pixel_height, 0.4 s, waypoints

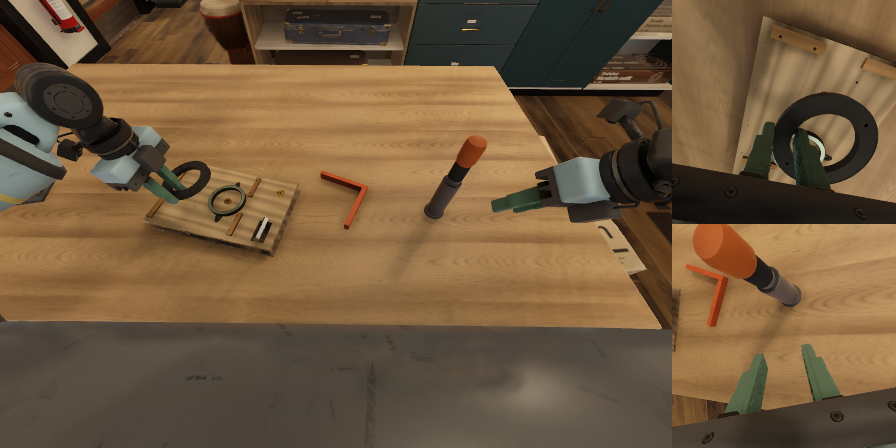R 288 316 225, -31 89 32, 95 27 17, 38. L -339 390 310, 16 99 -1, 17 -2 99, 21. Base. Camera 491, 0 86 51, 100 0 0

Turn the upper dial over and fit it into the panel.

R510204175 L170197071501507518479 B500500500
